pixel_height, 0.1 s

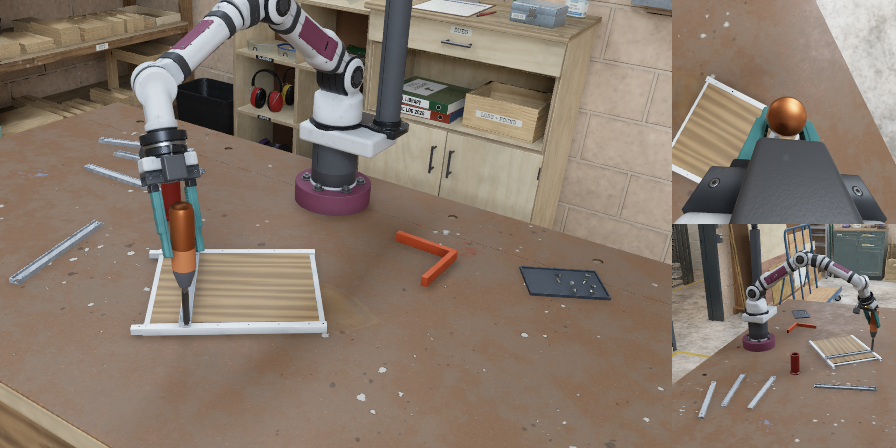R -197 533 932, 22 88 -41, -88 0 -48, 37. Camera 690, 3 46 89, 100 -6 0

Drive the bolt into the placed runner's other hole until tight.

R182248153500500500463
